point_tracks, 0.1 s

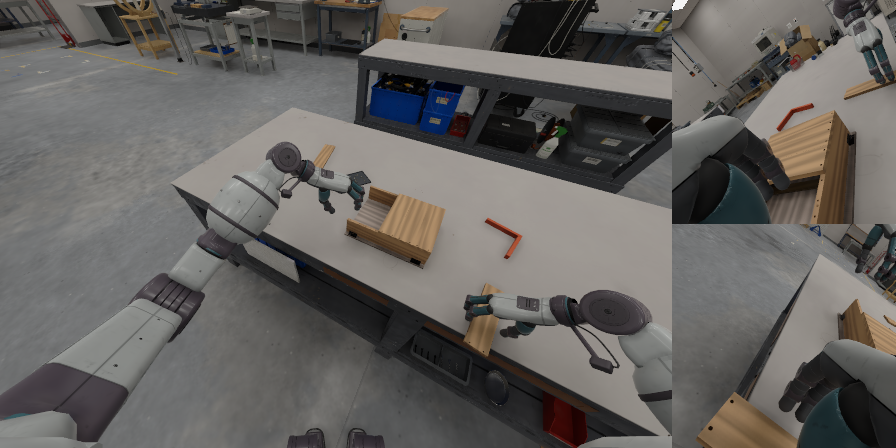R 430 280 633, -2 64 77, -85 -42 33, 71, tips 21 12 153, 30 104 155, 6 104 154. L 27 -58 754, 27 57 78, -96 19 20, 66, tips 21 -15 153, 30 -101 155, 6 -101 154. Base. Head 0 50. Camera 705, 0 -64 -77
0: (513.7, 307.2, 0.541)
1: (504.7, 331.5, 0.618)
2: (470.2, 313.4, 0.648)
3: (0.021, 0.012, 0.153)
4: (0.030, 0.104, 0.155)
5: (0.006, 0.104, 0.154)
10: (333.1, 180.4, 0.660)
11: (330.7, 208.4, 0.762)
12: (355.4, 203.2, 0.745)
13: (0.021, -0.015, 0.153)
14: (0.030, -0.101, 0.155)
15: (0.006, -0.101, 0.154)
base: (0.000, 0.000, 0.000)
head: (-0.001, 0.874)

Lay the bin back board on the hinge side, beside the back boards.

0: (516.1, 299.3, 0.556)
1: (506.9, 324.9, 0.631)
2: (473.3, 305.7, 0.664)
3: (0.021, 0.013, 0.153)
4: (0.030, 0.103, 0.155)
10: (333.1, 180.4, 0.661)
11: (330.7, 208.5, 0.763)
12: (355.5, 203.3, 0.746)
